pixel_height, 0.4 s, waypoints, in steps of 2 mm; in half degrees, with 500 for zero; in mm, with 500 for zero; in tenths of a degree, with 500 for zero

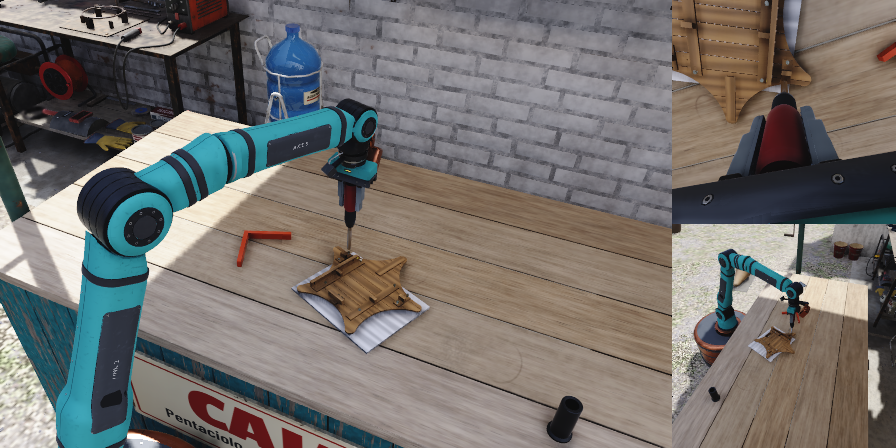R 52 782 1108, 0 100 -1, -88 0 47, 34. Base. Camera 1732, 1 61 79, 100 -2 0

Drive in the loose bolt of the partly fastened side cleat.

R350206469499501501490 B500500500
